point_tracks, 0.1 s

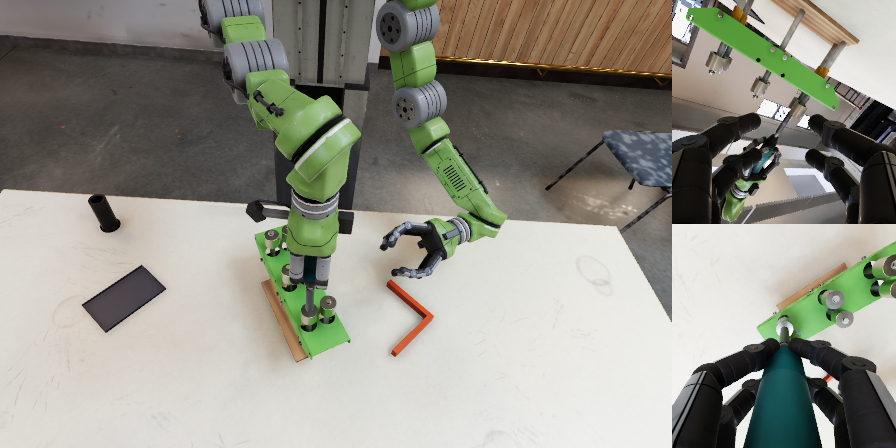R -39 73 640, -8 67 74, 6 -74 67, 7, tips 19 -11 146, 18 12 145, -18 12 145, -18 -11 145. L 124 70 851, -87 32 -36, 38 92 -10, 42, tips 18 29 147, 18 -29 147, -18 -29 146, -18 29 147. Base. Camera 1591, 7 -66 -75
0: (313.0, 218.2, 0.551)
1: (309.3, 276.8, 0.631)
2: (311.0, 262.9, 0.649)
3: (0.019, -0.011, 0.146)
4: (0.018, 0.012, 0.145)
5: (-0.018, 0.012, 0.145)
6: (-0.018, -0.011, 0.145)
10: (439.4, 237.2, 0.894)
11: (400.3, 270.5, 0.847)
12: (388.5, 242.9, 0.854)
13: (0.018, 0.029, 0.147)
14: (0.018, -0.029, 0.147)
15: (-0.018, -0.029, 0.146)
16: (-0.018, 0.029, 0.147)
base: (0.000, 0.000, 0.000)

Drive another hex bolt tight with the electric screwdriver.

0: (312.1, 221.4, 0.556)
1: (308.9, 277.4, 0.638)
2: (310.2, 267.0, 0.652)
3: (0.016, 0.008, 0.136)
4: (0.023, -0.014, 0.130)
5: (-0.013, -0.015, 0.130)
6: (-0.013, 0.015, 0.129)
10: (439.5, 237.3, 0.894)
11: (400.3, 270.5, 0.847)
12: (388.5, 243.1, 0.854)
13: (0.018, 0.028, 0.147)
16: (-0.018, 0.030, 0.147)
